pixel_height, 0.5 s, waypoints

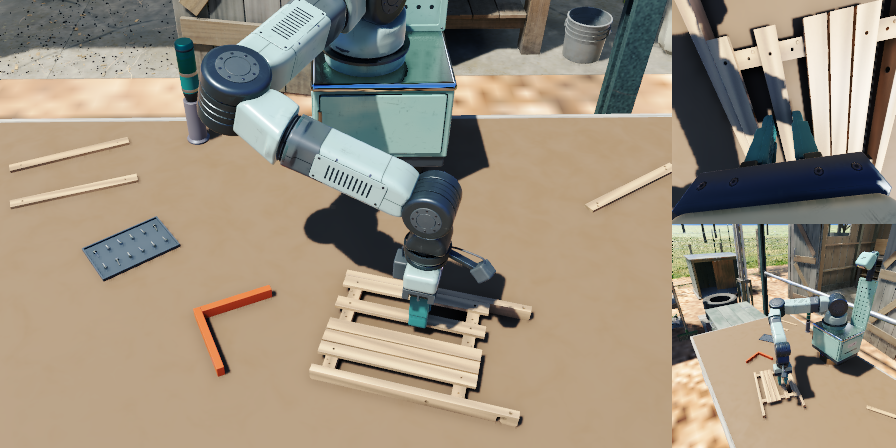R 130 879 764, 0 100 0, -28 0 -96, 25. Camera 915, 0 67 74, 100 0 0

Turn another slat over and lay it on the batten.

R443288056500499500513
